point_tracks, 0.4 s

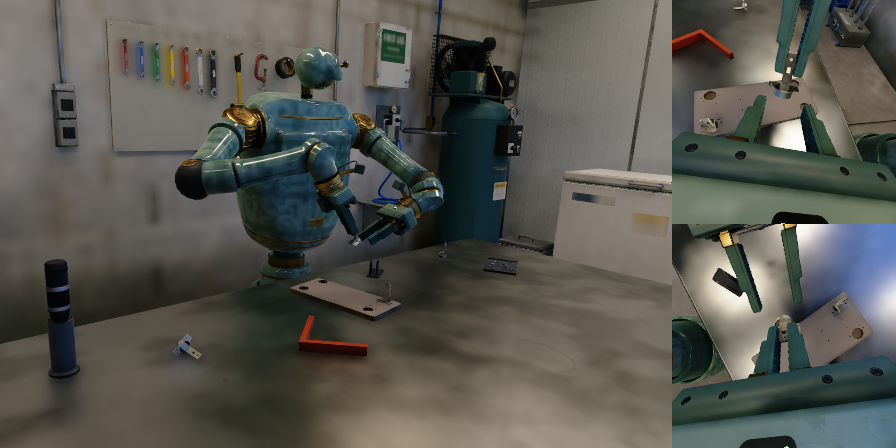R 40 14 1267, 41 84 36, 45 16 -88, 10. L 84 35 1297, -79 54 -30, -45 -17 88, 44. Base. Camera 447, 4 -98 -21
0: (331.1, 187.7, 1.224)
1: (348.0, 227.5, 1.280)
2: (353.7, 229.5, 1.254)
10: (402.0, 211.9, 1.333)
11: (361.4, 234.1, 1.325)
12: (373.7, 238.8, 1.269)
base: (0.000, 0.000, 0.000)

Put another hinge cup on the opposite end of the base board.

0: (328.8, 190.8, 1.250)
1: (337.4, 234.1, 1.296)
2: (342.1, 235.2, 1.279)
10: (418.4, 206.9, 1.370)
11: (378.9, 228.4, 1.362)
12: (391.6, 232.8, 1.306)
